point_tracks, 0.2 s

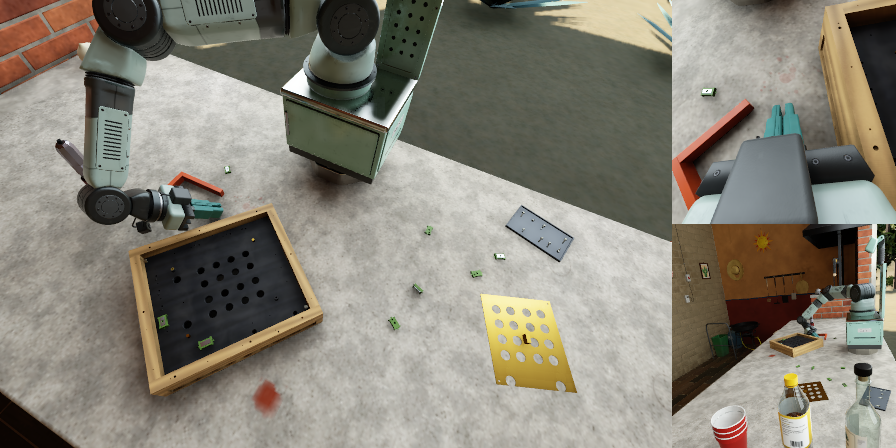R -296 -34 746, 63 3 77, 50 74 -44, 6. Camera 644, 6 -54 -84
0: (162.1, 205.7, 0.653)
1: (212.8, 205.6, 0.752)
2: (216.2, 213.2, 0.740)

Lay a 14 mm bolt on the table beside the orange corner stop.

0: (162.1, 205.7, 0.653)
1: (211.9, 203.4, 0.755)
2: (217.3, 215.4, 0.737)
